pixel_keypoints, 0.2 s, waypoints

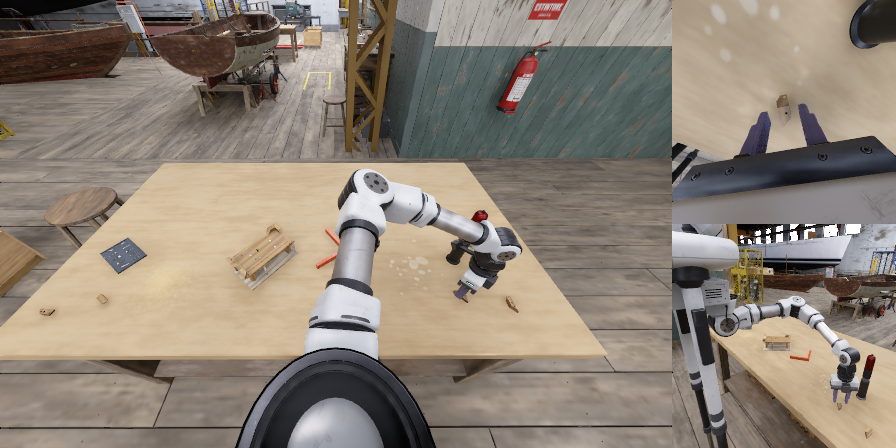R 394 203 695, 0 69 72, 72 -50 48, 40. Base. Head 0 46. Camera 680, 0 -69 -72

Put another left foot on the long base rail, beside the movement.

R640568516620607518626592511
